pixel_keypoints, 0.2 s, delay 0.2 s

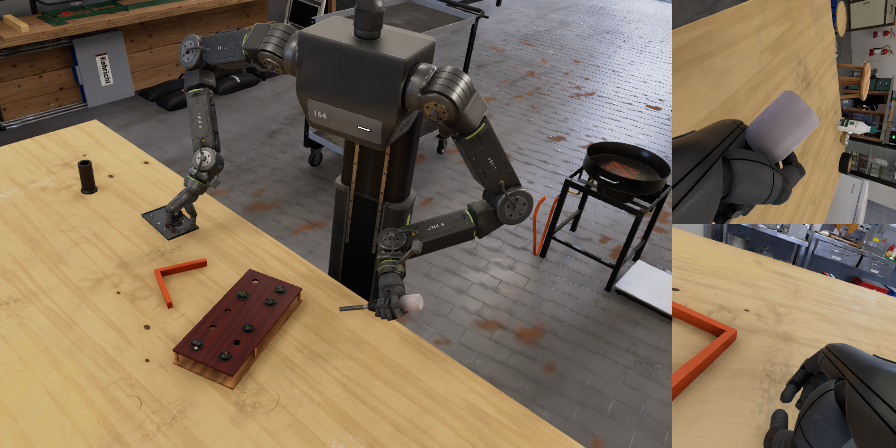R -406 23 1642, 8 96 25, -90 18 -39, 2, tips 15 29 90, 15 50 92, 6 37 62, -8 34 55, -18 33 50. L 107 186 1292, -41 27 -87, -38 -92 -10, 0, tips 30 -53 86, 17 -30 59, 5 -29 59, -7 -25 56, -18 -24 54. Base. Camera 1787, 8 -82 -57

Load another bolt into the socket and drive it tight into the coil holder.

R347429546355491542347493544t500500500i500500500m500500500r500500500l500500500 L593608526586647525589658529t499498499i501491487m500491490r498490488l501491484 B500500500
